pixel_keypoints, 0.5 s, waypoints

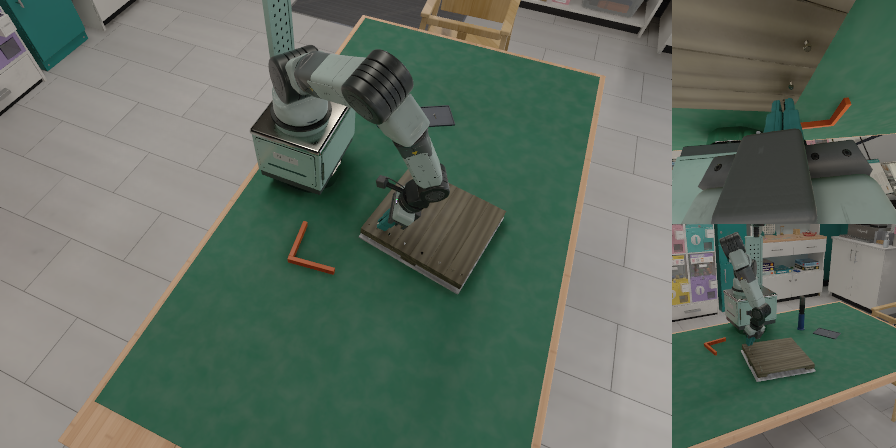R 130 0 1249, -43 43 80, -21 81 -55, 6. Camera 1108, 0 -56 -83

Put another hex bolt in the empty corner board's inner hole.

R568470506545496504545504508
